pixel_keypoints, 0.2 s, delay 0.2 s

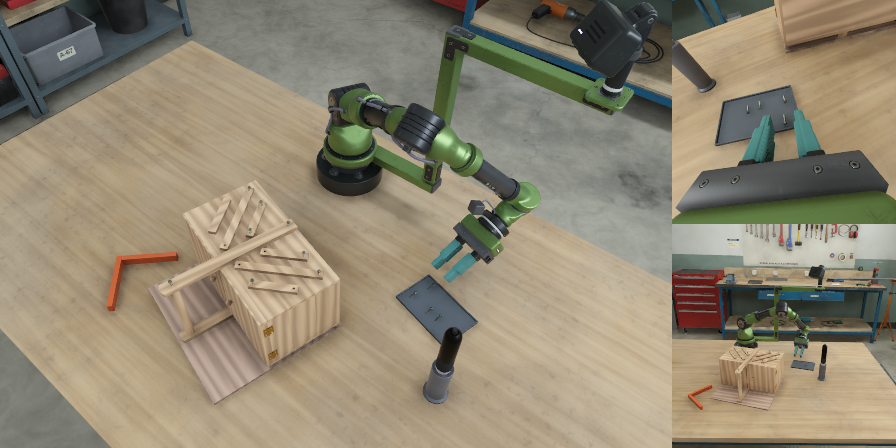R 230 97 1160, -73 68 9, -53 -64 56, 30. Camera 1745, 0 -65 -76

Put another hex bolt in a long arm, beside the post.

R643519504606584509597569500
